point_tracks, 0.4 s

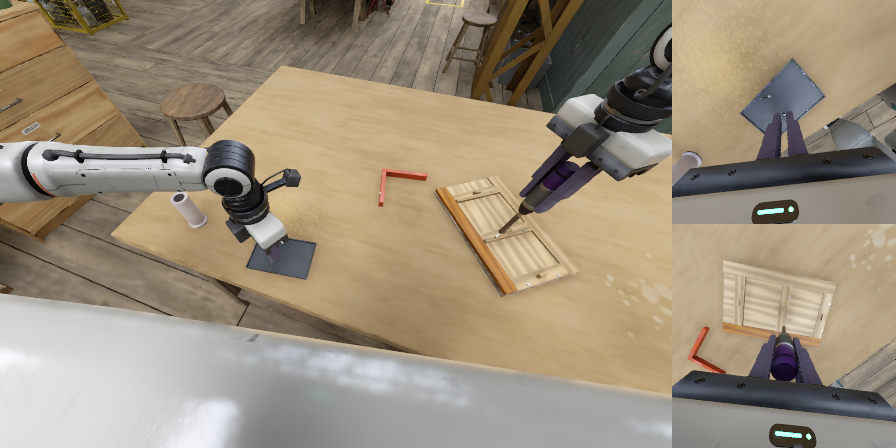R 383 -49 460, 2 55 83, 29 80 -53, 29. L -144 67 546, 0 55 84, 68 61 -40, 10. Base. Camera 534, 0 -55 -84
0: (590.2, 146.3, 0.360)
1: (526.4, 188.3, 0.473)
2: (545.4, 207.4, 0.447)
10: (257.3, 223.7, 0.446)
11: (275.5, 257.1, 0.540)
12: (267.9, 248.3, 0.552)
base: (0.000, 0.000, 0.000)

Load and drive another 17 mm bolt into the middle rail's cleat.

0: (588.6, 150.0, 0.367)
1: (531.5, 195.8, 0.472)
2: (539.0, 203.5, 0.462)
10: (257.1, 223.8, 0.446)
11: (275.4, 257.2, 0.540)
12: (267.8, 248.3, 0.552)
